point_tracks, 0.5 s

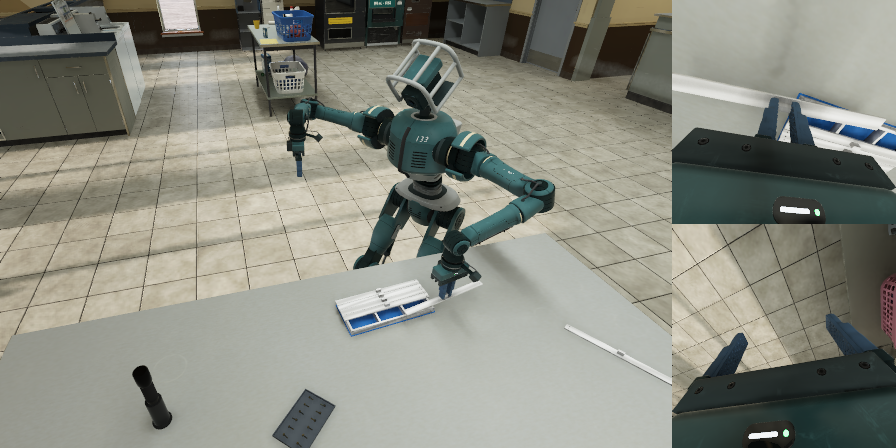R -151 -234 1633, -1 82 57, 10 57 -82, 110. L 358 227 1297, 0 82 57, -89 26 -37, 17. Base. Camera 999, 0 -82 -57
0: (296.8, 138.6, 1.564)
1: (297.8, 159.3, 1.686)
2: (298.7, 173.4, 1.579)
10: (450.4, 264.6, 1.228)
11: (439.9, 294.2, 1.290)
12: (448.8, 290.6, 1.304)
base: (0.000, 0.000, 0.000)

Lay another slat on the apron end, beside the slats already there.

0: (296.8, 138.8, 1.565)
1: (297.9, 159.4, 1.686)
2: (298.7, 173.6, 1.580)
10: (415.5, 268.8, 1.211)
11: (408.6, 297.7, 1.276)
12: (413.9, 296.0, 1.282)
